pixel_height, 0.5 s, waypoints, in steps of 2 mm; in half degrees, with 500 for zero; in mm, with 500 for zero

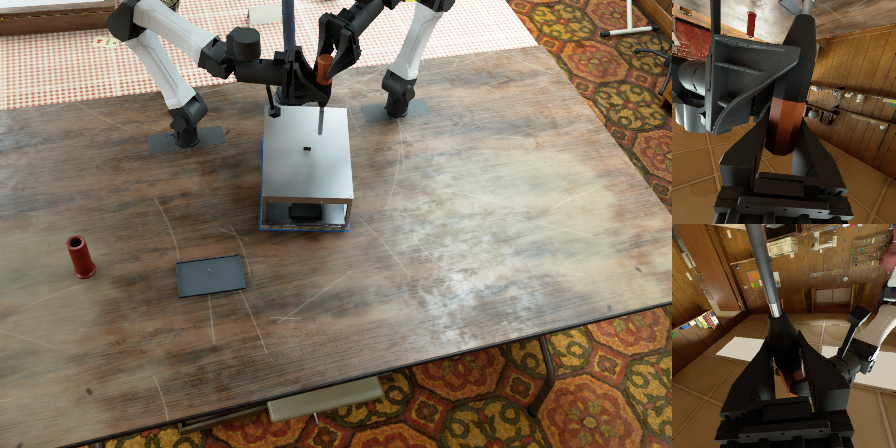R 64 1031 1211, 100 -3 -8, 8 3 100, 36. L 59 969 1207, -59 32 -74, 78 -3 -63, 34. Camera 2071, 7 78 63, 100 -9 0

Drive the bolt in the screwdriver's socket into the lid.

R321092520500500500515 L322072551500500501490
